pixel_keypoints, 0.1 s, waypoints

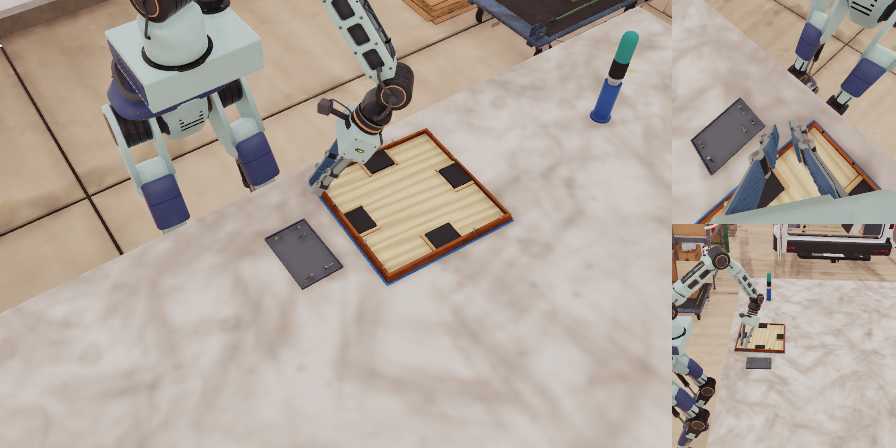R -36 -88 1395, -50 56 65, -7 -78 62, 22. Base. Camera 1099, -1 -63 -78

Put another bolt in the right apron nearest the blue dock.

R512425513474496479466475478 B500500500
